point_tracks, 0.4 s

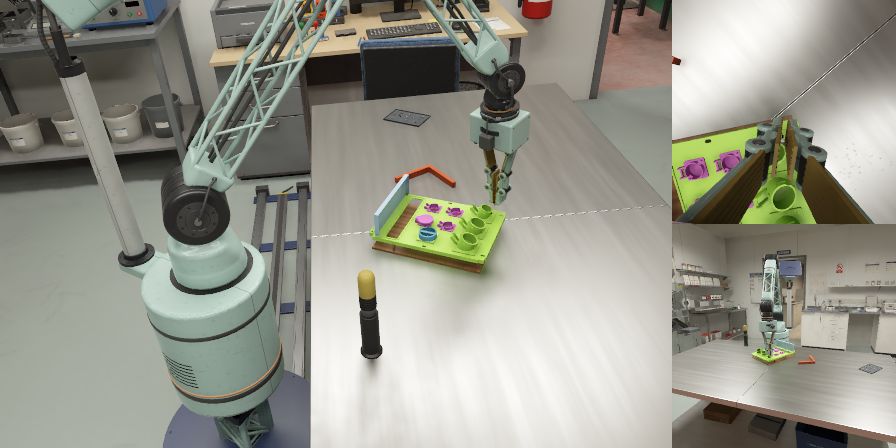R 423 -78 1543, 15 77 62, 68 37 -63, 6. Base. Camera 1708, -9 -82 -57
0: (497.6, 154.7, 1.469)
1: (492.5, 191.7, 1.552)
2: (500.9, 195.0, 1.535)
base: (0.000, 0.000, 0.000)

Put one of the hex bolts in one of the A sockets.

0: (495.6, 159.1, 1.478)
1: (491.9, 196.3, 1.557)
2: (498.5, 198.8, 1.544)
